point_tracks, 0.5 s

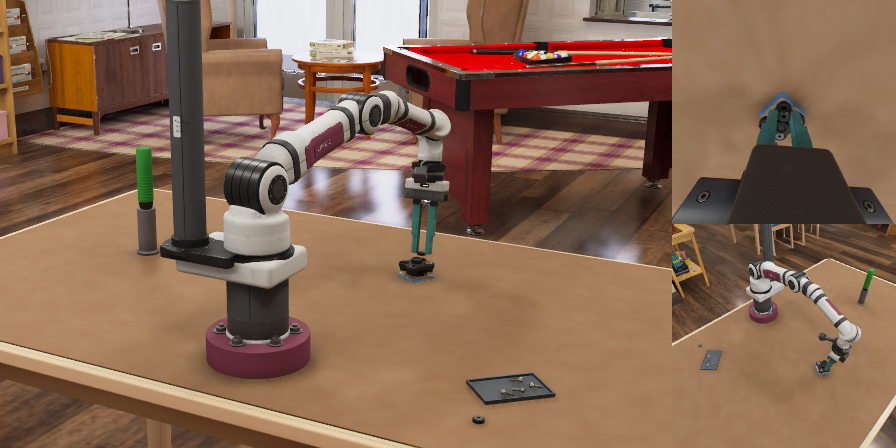R 173 48 2120, -8 99 12, 93 12 -35, 16. Camera 701, 1 -96 -28
0: (426.1, 187.5, 2.105)
1: (412.3, 245.5, 2.126)
2: (429.6, 247.7, 2.113)

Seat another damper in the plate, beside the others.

0: (426.0, 190.0, 2.106)
1: (416.1, 248.4, 2.125)
2: (425.6, 249.6, 2.118)
